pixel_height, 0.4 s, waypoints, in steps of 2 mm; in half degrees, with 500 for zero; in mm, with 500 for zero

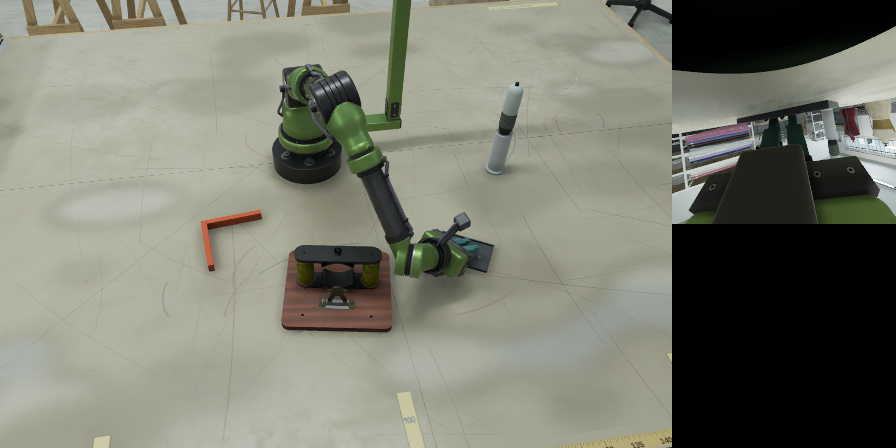R 272 870 772, 65 50 57, -65 0 76, 13. Camera 1652, 0 72 70, 100 0 0

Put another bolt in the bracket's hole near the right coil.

R467247391500500500487
